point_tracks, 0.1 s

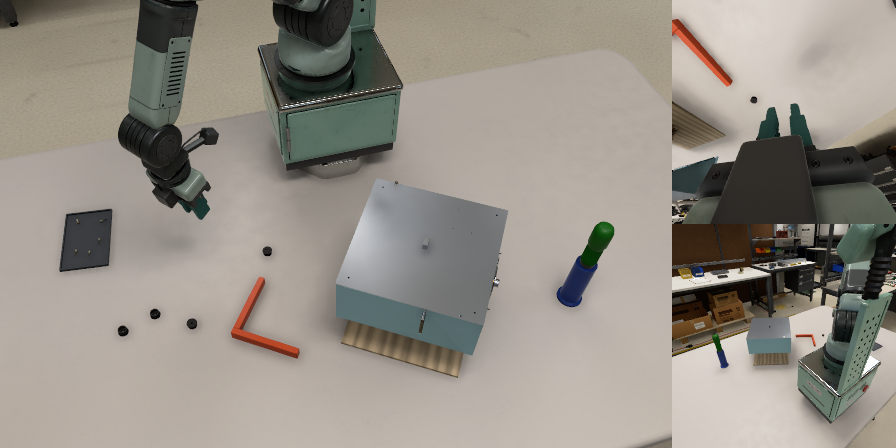R -260 -31 1204, 13 46 88, -83 -43 35, 20. Camera 1085, 0 -62 -78
0: (172.5, 171.9, 1.099)
1: (203.2, 210.7, 1.197)
2: (187.0, 201.6, 1.211)

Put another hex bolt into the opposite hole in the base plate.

0: (147.9, 171.5, 1.117)
1: (175.3, 214.3, 1.212)
2: (158.0, 206.9, 1.223)
